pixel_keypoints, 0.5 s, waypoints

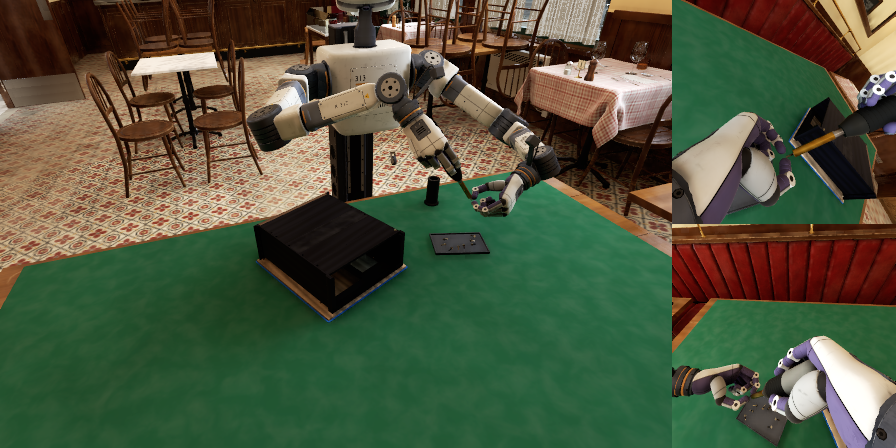R 274 -144 937, 60 54 59, 15 64 -75, 25, tips 15 23 124, 24 61 126, 6 65 126, -10 43 56, -22 42 51. L 350 -58 1029, -93 16 34, 9 -77 63, 1, tips 17 -35 106, 18 -58 108, 7 -44 70, -10 -41 62, -21 -40 56. Base. Camera 1441, -4 -83 -55

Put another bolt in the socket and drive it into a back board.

R583350482604399478608410489t502526492i498490497m500487495r500500500l500500500 L680455511631469511632475515t500500500i500498500m500500504r500501503l500500502
